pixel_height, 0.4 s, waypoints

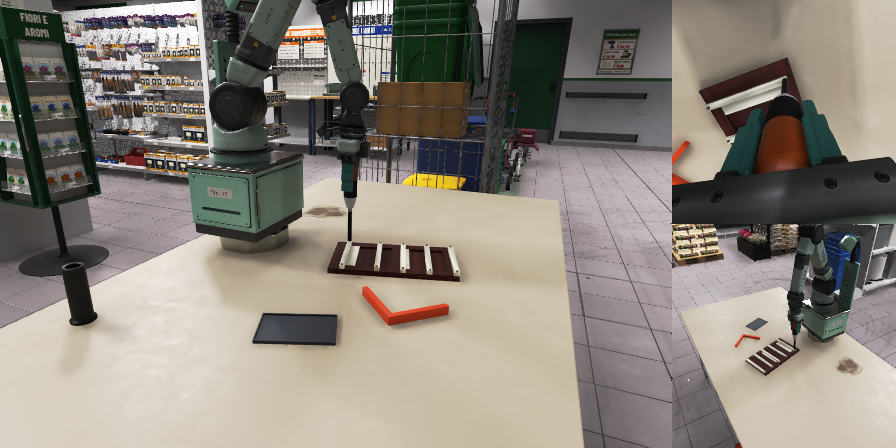R 36 270 1125, -4 100 2, 30 -1 95, 36. Camera 450, 0 32 95, 100 0 0

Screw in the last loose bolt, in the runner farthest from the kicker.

R348185177500500500465
